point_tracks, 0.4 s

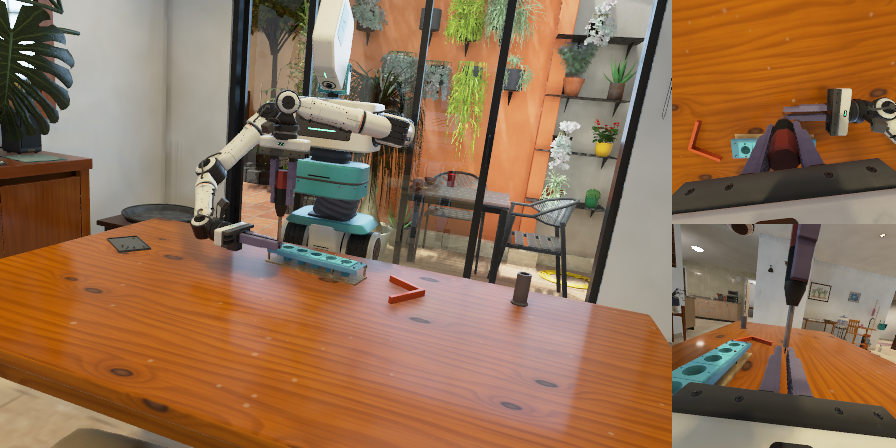R -169 58 1388, 90 19 -40, -43 17 -89, 10. L -148 -67 1353, -9 97 24, -94 -16 30, 34. Base. Camera 500, 10 -97 -23
0: (239.4, 235.0, 1.436)
1: (277.4, 242.4, 1.402)
2: (271.6, 244.7, 1.375)
10: (283.2, 154.4, 1.324)
11: (271.5, 197.0, 1.361)
12: (289.6, 199.8, 1.345)
base: (0.000, 0.000, 0.000)

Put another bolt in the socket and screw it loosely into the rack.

0: (239.4, 234.7, 1.437)
1: (278.0, 241.6, 1.404)
2: (271.1, 244.2, 1.373)
10: (283.2, 155.2, 1.325)
11: (277.2, 198.6, 1.357)
12: (283.9, 199.6, 1.351)
